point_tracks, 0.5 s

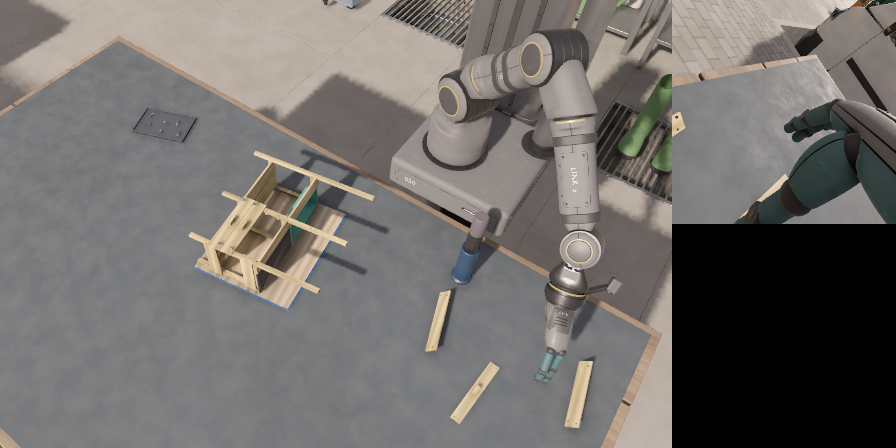R 378 233 1047, -1 59 81, -34 76 -56, 81, tips 13 -10 103, 18 89 104, 3 90 105. Base. Camera 1138, 1 -59 -81
0: (568.0, 322.3, 0.950)
1: (549.7, 328.6, 1.075)
2: (541.9, 378.1, 1.019)
3: (0.013, -0.010, 0.103)
4: (0.018, 0.089, 0.104)
5: (0.003, 0.090, 0.105)
base: (0.000, 0.000, 0.000)

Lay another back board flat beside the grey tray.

0: (547.8, 332.8, 0.969)
1: (537.5, 339.4, 1.089)
2: (520.6, 379.5, 1.048)
3: (0.013, 0.004, 0.105)
4: (0.018, 0.078, 0.106)
5: (0.003, 0.083, 0.105)
